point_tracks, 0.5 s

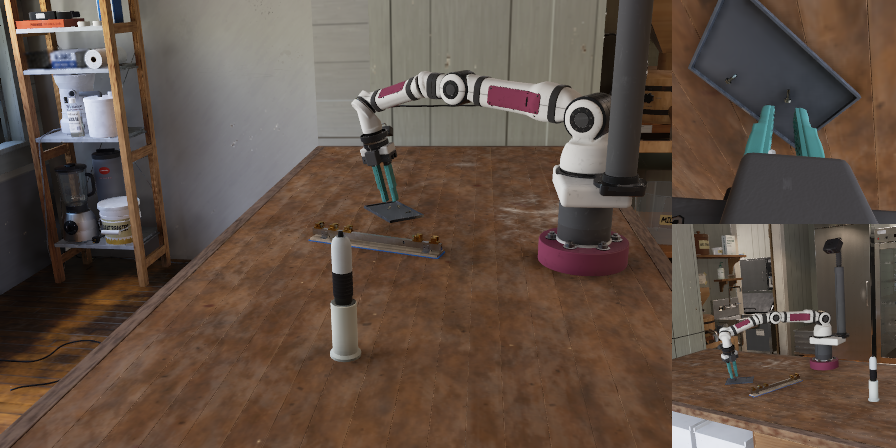R 138 -71 1760, 26 91 31, -81 3 58, 18. Camera 516, -4 -95 -31
0: (377.4, 151.4, 1.723)
1: (395.2, 195.0, 1.749)
2: (382.5, 195.9, 1.771)

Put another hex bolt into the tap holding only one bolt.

0: (377.7, 152.4, 1.724)
1: (395.1, 196.1, 1.751)
2: (382.4, 196.8, 1.774)
